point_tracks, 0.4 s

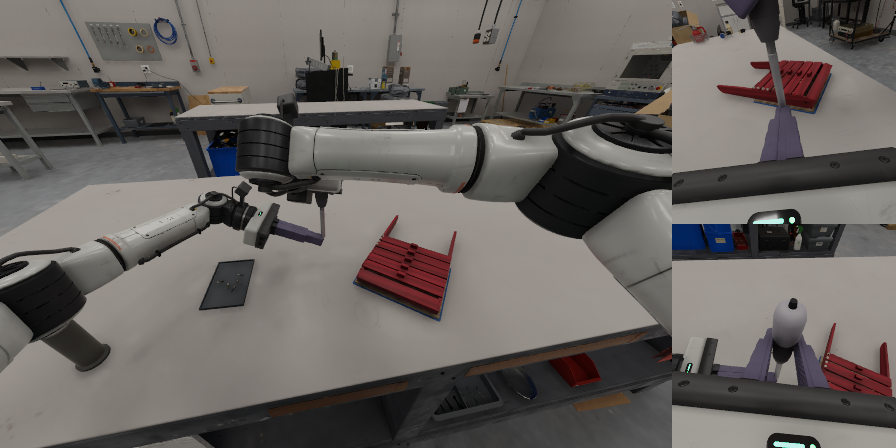R -30 -80 499, 17 -1 99, 98 11 -17, 29. L -45 39 569, 94 30 17, -3 57 -82, 0. Base. Camera 447, 0 -82 -57
0: (305.1, 176.5, 0.381)
1: (310.8, 186.1, 0.503)
2: (332.3, 188.0, 0.495)
10: (270.7, 224.4, 0.549)
11: (317.0, 240.9, 0.561)
12: (317.7, 235.9, 0.577)
base: (0.000, 0.000, 0.000)

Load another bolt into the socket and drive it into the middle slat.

0: (304.9, 176.6, 0.381)
1: (312.4, 186.3, 0.502)
2: (329.6, 188.0, 0.496)
10: (270.6, 224.4, 0.549)
11: (317.0, 240.7, 0.561)
12: (317.7, 235.7, 0.577)
